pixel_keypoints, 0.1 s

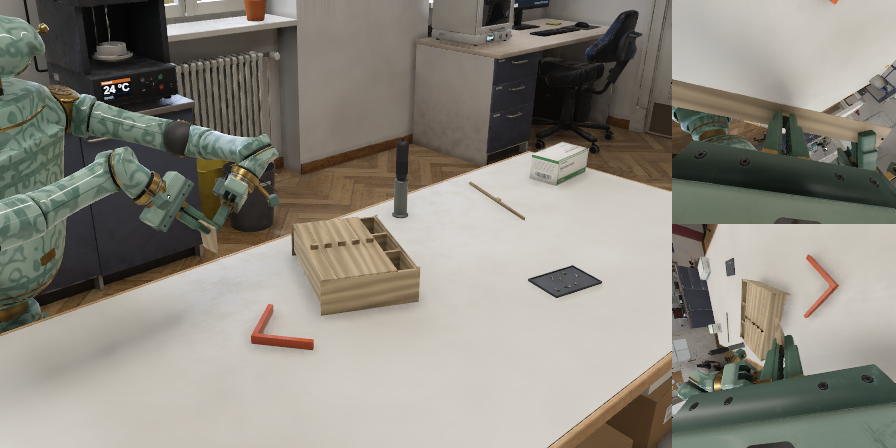R -265 5 1433, 69 51 51, -46 86 -24, 4. L -272 17 1557, -46 86 -24, 15 -19 -97, 7. Base. Camera 834, 0 -91 -41

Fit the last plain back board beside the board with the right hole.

R321455500375487502364517499 L403442500376509502377512498 B500500500
